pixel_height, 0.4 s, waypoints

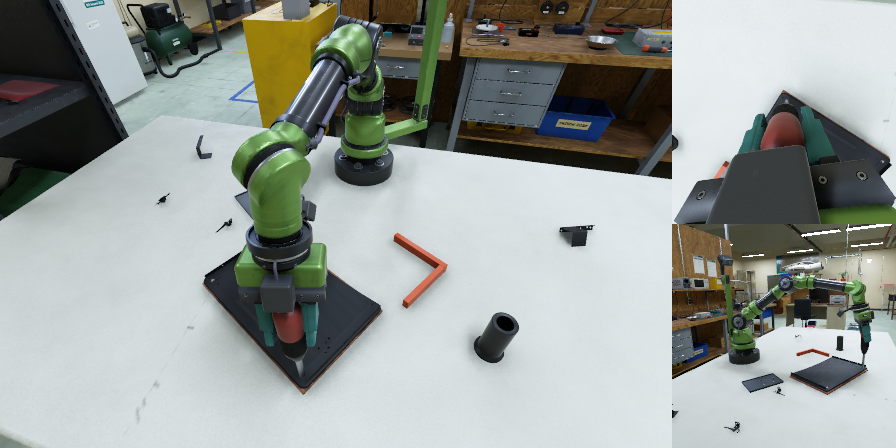R -67 384 206, -1 97 -24, -100 0 2, 41. Camera 542, -2 69 73, 100 2 0

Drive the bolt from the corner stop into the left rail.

R291332154500500500490
